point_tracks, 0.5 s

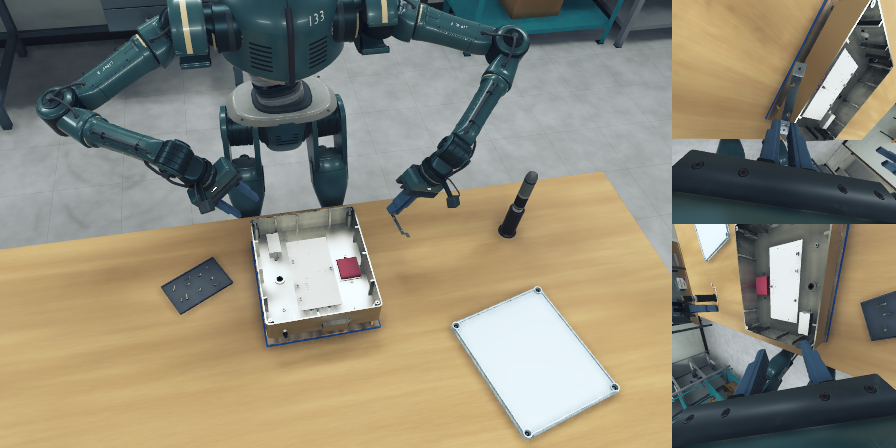R -205 -44 1278, 54 40 74, -73 66 18, 45. L 144 -38 1388, -57 59 56, -71 -3 -70, 12. Base. Camera 1978, 4 -62 -79
0: (205.5, 178.4, 1.190)
1: (253.8, 193.4, 1.272)
2: (233.3, 212.8, 1.284)
10: (426.8, 176.0, 1.320)
11: (389.8, 207.3, 1.377)
12: (398.1, 207.8, 1.399)
base: (0.000, 0.000, 0.000)

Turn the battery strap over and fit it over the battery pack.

0: (211.7, 202.4, 1.210)
1: (267.7, 204.6, 1.263)
2: (254.0, 225.3, 1.294)
10: (406.2, 181.3, 1.332)
11: (361.3, 204.7, 1.362)
12: (365.1, 207.4, 1.379)
